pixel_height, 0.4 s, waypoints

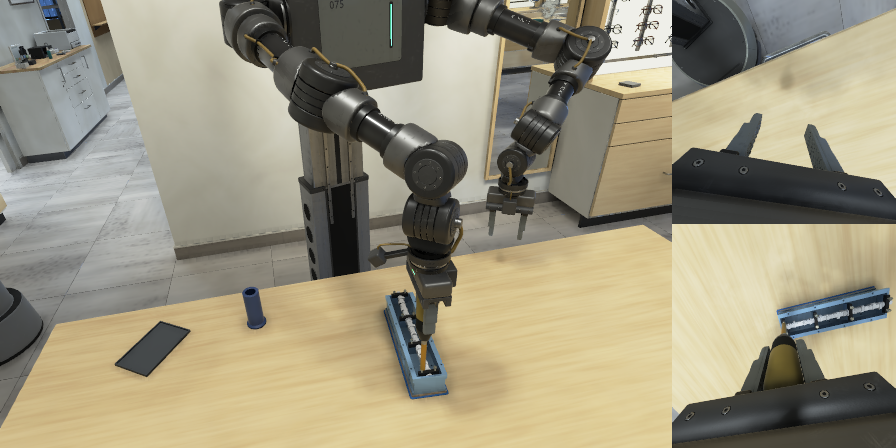R 124 548 582, 0 100 0, -10 0 99, 35. L 408 628 977, 0 100 0, 92 0 -39, 60. Base. Camera 744, -3 51 86, 100 7 0

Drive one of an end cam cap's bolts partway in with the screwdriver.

R427313208500500500490 L505231115500500500500 B500500499
